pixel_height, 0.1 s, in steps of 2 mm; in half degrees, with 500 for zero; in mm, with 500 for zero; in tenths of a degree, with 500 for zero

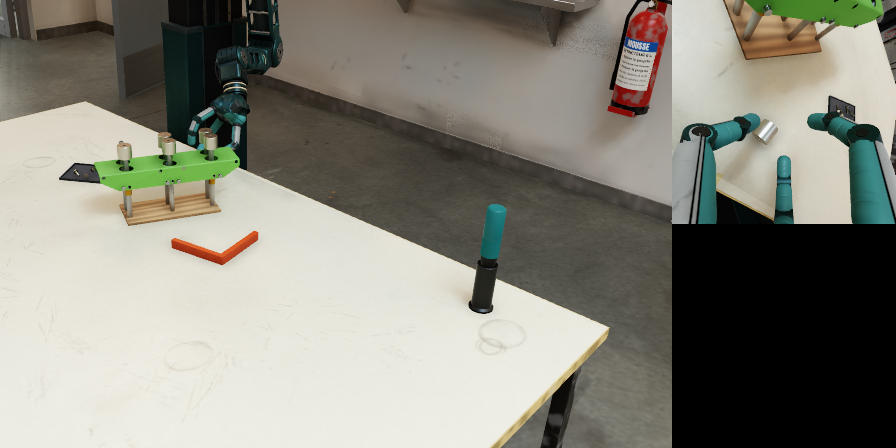R -295 742 1803, -50 73 -47, -85 -31 43, 64, tips 0 -40 152, 35 20 152, -35 20 152. Base. Camera 1572, 2 46 89, 100 -5 0

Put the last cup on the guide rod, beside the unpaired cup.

R203149413488489517499t500500500i500500500m500500500 B500500500
